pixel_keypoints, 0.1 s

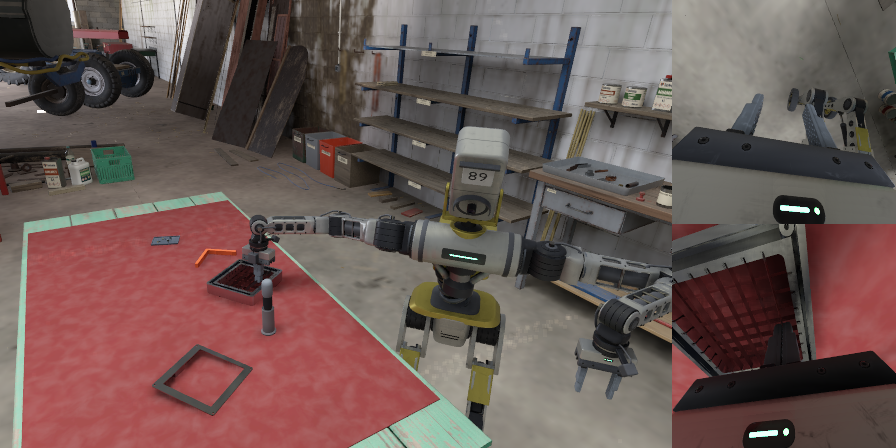R -283 199 1611, -6 94 34, 92 19 -36, 0. L 612 392 1046, -3 92 40, -95 -15 28, 56. Base. Camera 894, 3 -91 -40

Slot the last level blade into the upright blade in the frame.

R423536502 B500500500
